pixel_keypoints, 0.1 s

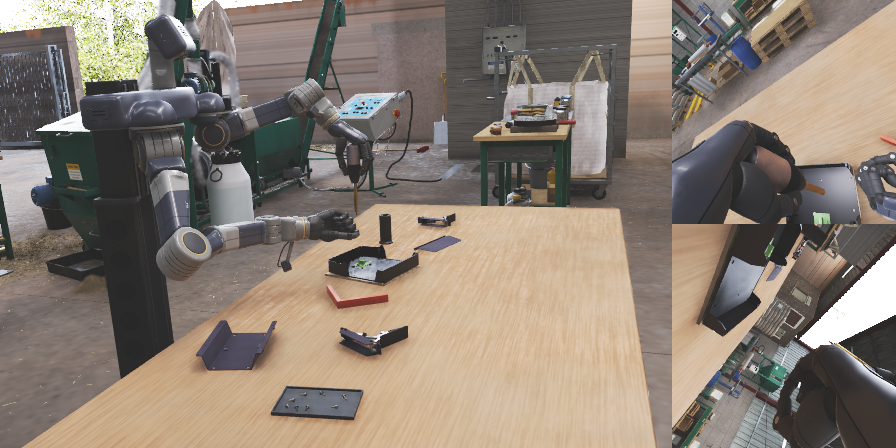R 61 28 1673, 93 12 -34, 36 -24 90, 0, tips 18 42 106, 19 52 107, 7 44 68, -10 42 60, -22 40 54. L 50 -145 1743, 7 97 24, -98 2 19, 27, tips 15 -24 124, 24 -66 125, 6 -67 125, -10 -43 56, -22 -42 51. Base. Camera 580, -6 -97 -23

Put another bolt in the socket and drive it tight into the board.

R480506500521516500523513500t500501499i500500499m500500499r500500500l501500500 L513369526510433525521432526t502479494i498511497m500508497r500500500l500500500 B500500500
